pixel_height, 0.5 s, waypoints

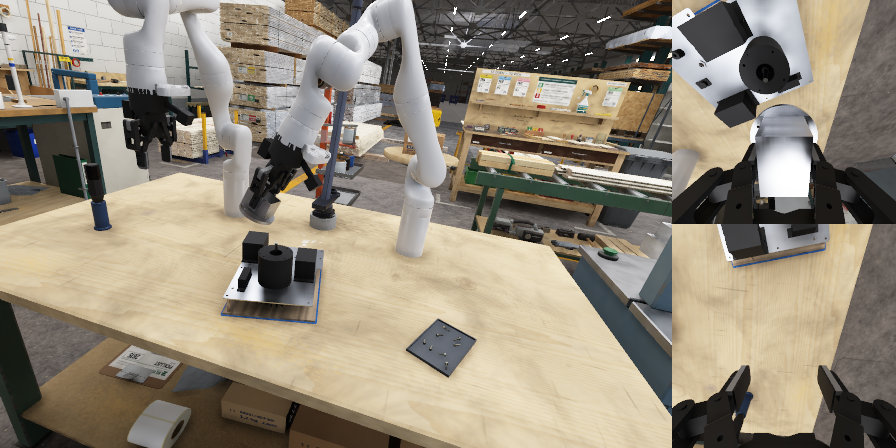R -392 200 754, 0 100 0, -17 0 -99, 73. L -134 250 691, -42 91 3, -36 -13 -92, 44. Camera 501, 4 39 92, 99 -10 0

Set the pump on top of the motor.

R154157301 L266198250483539490490
